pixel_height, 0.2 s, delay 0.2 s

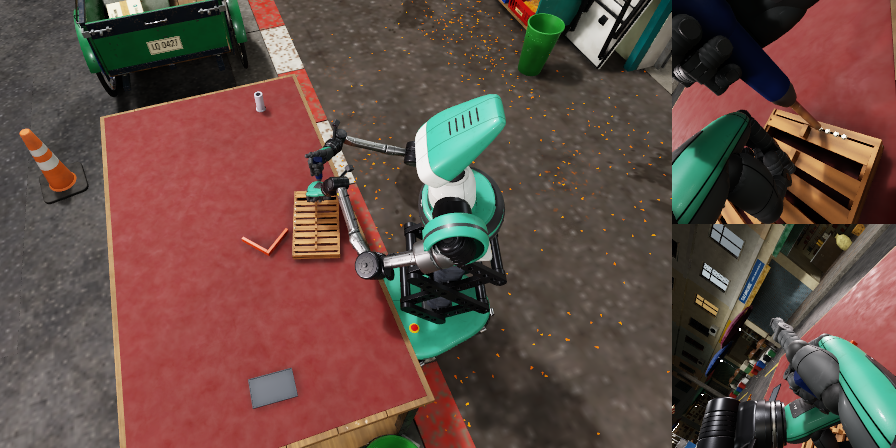R -80 1352 1159, 18 -9 -98, -98 -5 -18, 0, tips 67 94 80, 22 45 82, 5 39 78, -12 37 72, -29 44 74. L -92 1517 1152, 0 100 0, 82 0 -57, 0, tips 21 -44 80, 17 -47 124, 6 -43 74, -9 -40 66, -23 -39 60. Base. Camera 1579, -1 83 56, 100 2 0

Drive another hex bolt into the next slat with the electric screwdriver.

R320172222501500500500t498502500i501500495m500502494r500501495l500501499 L319199062t499500501i500498500m500500500r500500500l500500500
